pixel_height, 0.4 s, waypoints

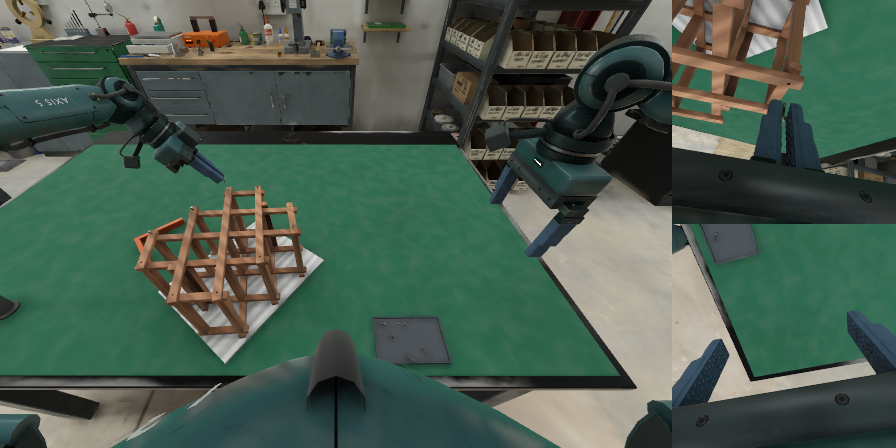R 290 279 287, 0 100 0, 0 0 100, 110. L -281 331 493, 52 84 13, -24 0 97, 6. Base. Head 0 45. Camera 549, 0 71 71, 100 0 0

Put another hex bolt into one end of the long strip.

R514220270500500499500 L218179206500500500494
